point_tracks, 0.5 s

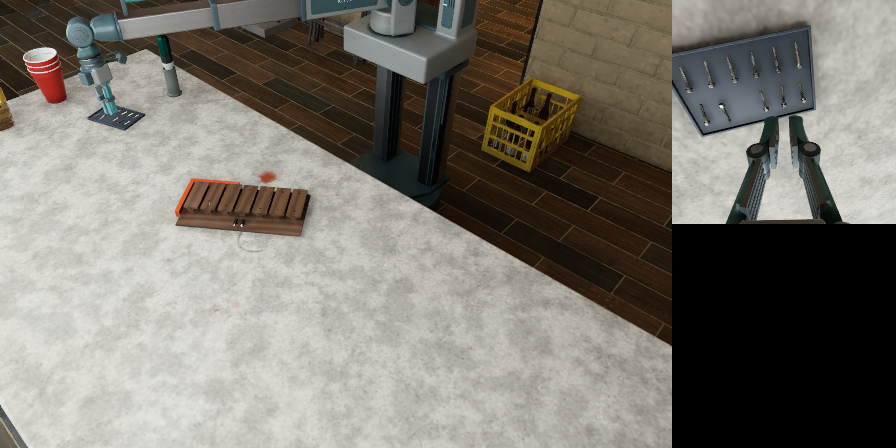R -673 -344 1668, 13 80 58, 83 24 -51, 10. Base. Camera 936, 0 -73 -68
0: (94.2, 68.8, 1.599)
1: (106.2, 106.9, 1.676)
2: (112.5, 108.2, 1.661)
base: (0.000, 0.000, 0.000)

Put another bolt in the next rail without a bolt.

0: (92.1, 69.3, 1.645)
1: (98.1, 105.3, 1.725)
2: (106.1, 107.3, 1.717)
